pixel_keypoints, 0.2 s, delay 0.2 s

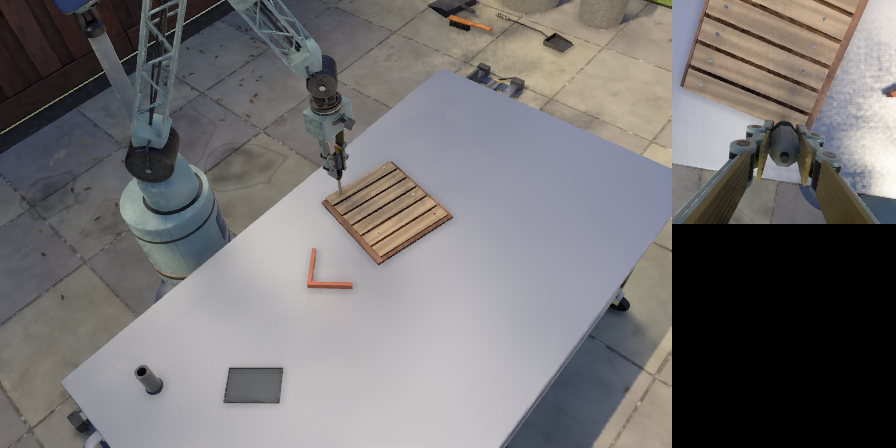R 2 -177 1753, 11 62 77, -66 63 -41, 30. Base. Camera 1404, -10 -62 -78

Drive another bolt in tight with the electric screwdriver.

R495372502504410500496419504 B500500500
